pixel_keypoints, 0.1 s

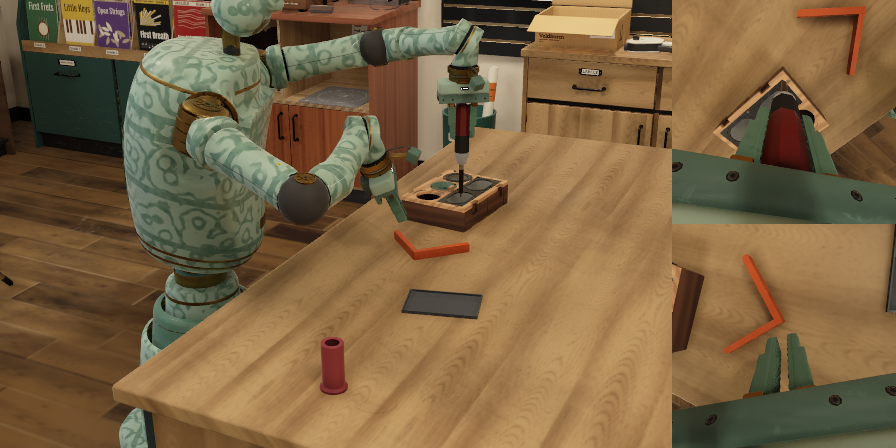R 137 -22 1992, 41 76 51, 0 56 -83, 9. L 285 -208 2122, 3 92 38, -100 3 0, 31. Base. Camera 855, -3 -93 -38

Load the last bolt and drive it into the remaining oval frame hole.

R549410483559484480555495476 L626293503617370503633369504 B500500500
